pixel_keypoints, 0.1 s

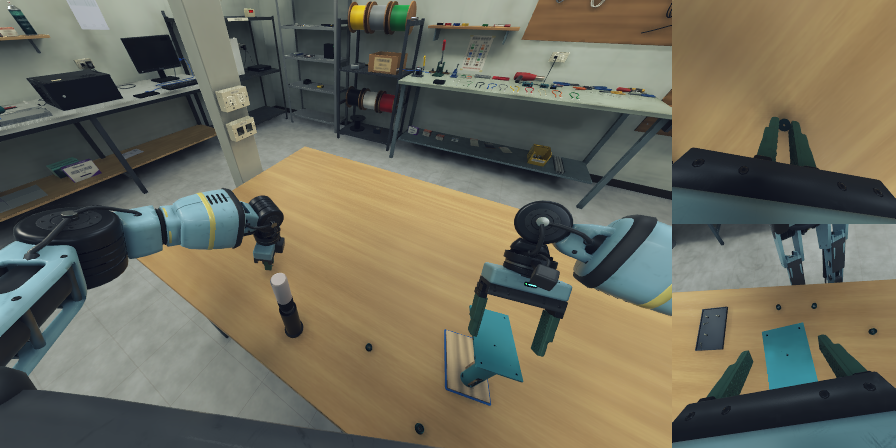R 302 201 399, -19 97 12, -95 -21 24, 92. L -208 123 698, -16 71 69, 4 -69 72, 16. Base. Camera 601, 0 -72 -69

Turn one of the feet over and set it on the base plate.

R686571500 L419518500433553492431561508 B500500500
